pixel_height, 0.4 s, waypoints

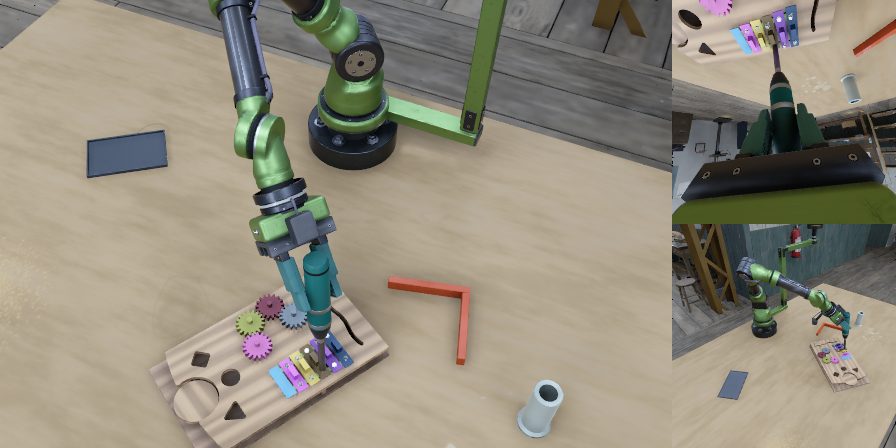R -25 801 529, 32 73 -61, 85 5 52, 37. Camera 993, 0 78 63, 100 0 0

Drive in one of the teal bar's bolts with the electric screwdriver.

R317298193506499502464
